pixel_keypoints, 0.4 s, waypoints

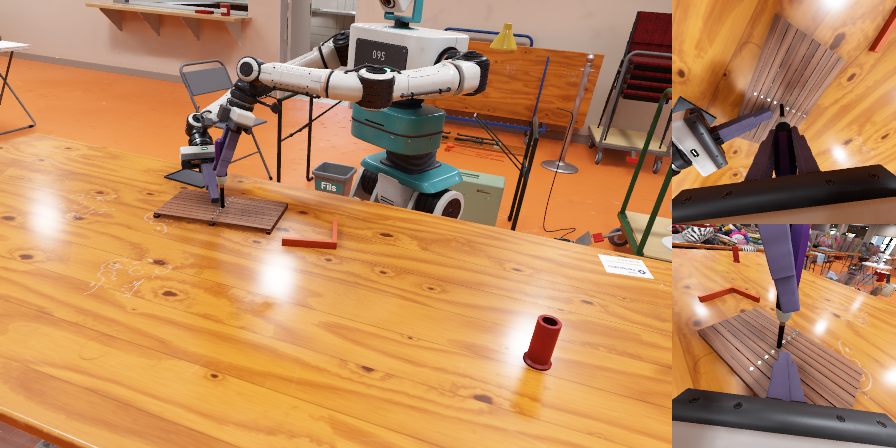R -329 -73 1317, 32 83 -45, -91 12 -41, 0. L -298 -141 1244, -38 89 27, 43 43 -80, 27. Base. Camera 570, 7 -89 -44

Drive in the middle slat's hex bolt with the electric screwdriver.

R370408501384459503374461500 L398354501385422510382418493 B500500500
